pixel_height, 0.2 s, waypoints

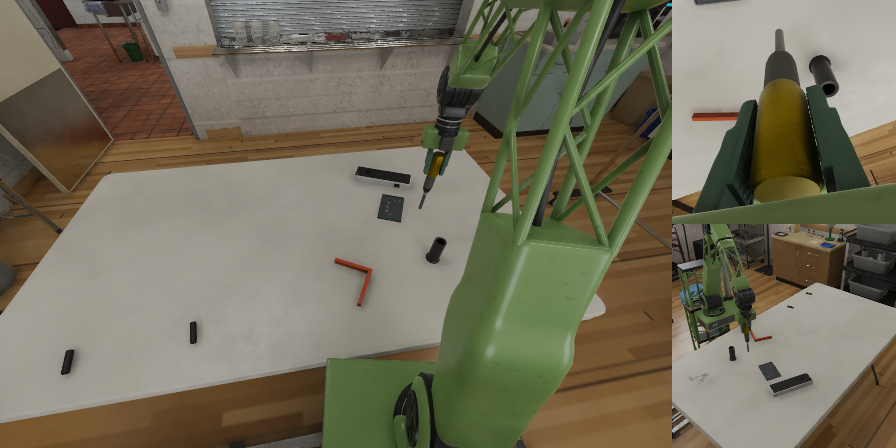R 298 475 638, -3 99 -14, 99 1 -11, 35. Base. Head 2 48. Camera 747, 0 74 67, 100 0 0

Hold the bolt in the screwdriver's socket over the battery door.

R423165265501503500490 B500500500
